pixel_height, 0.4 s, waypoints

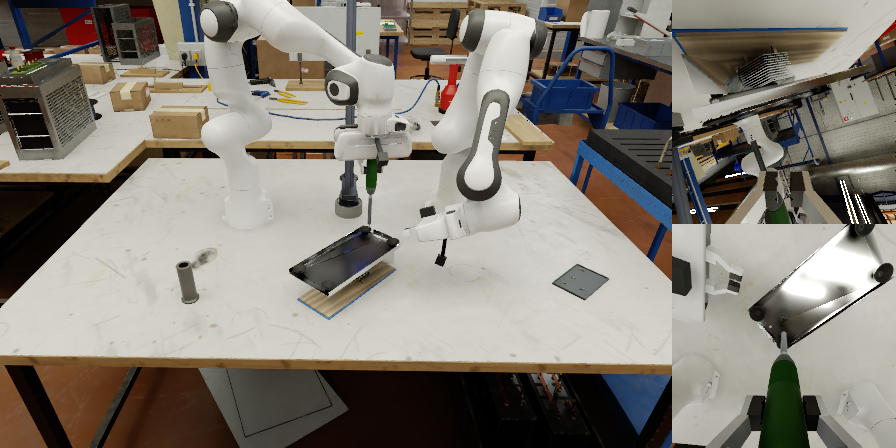R 97 484 1116, -1 100 0, -98 -1 -17, 31. L 194 629 1031, -92 35 17, -30 -34 -89, 10. Camera 805, 0 51 86, 100 0 0

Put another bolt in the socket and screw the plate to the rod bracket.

R374175287500500500490 L439239152443528487501
